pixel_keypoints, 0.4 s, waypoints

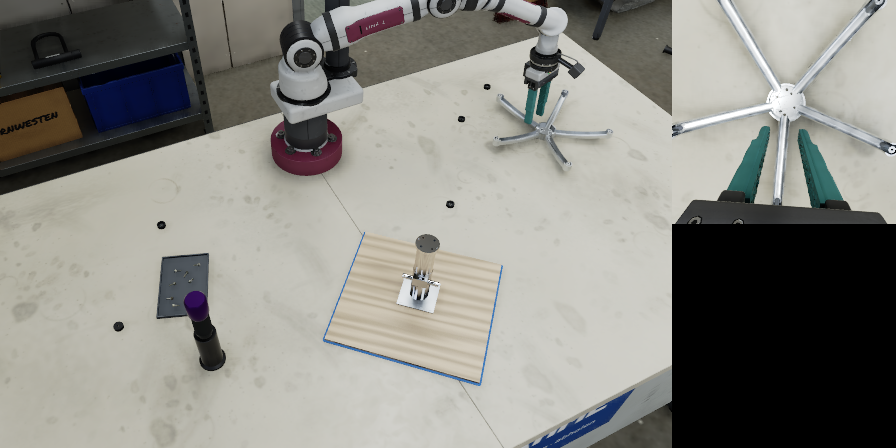R 492 -271 1535, 7 71 70, -75 50 -44, 36. Camera 1014, 0 -66 -75

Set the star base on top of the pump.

R702284511700340509688352511
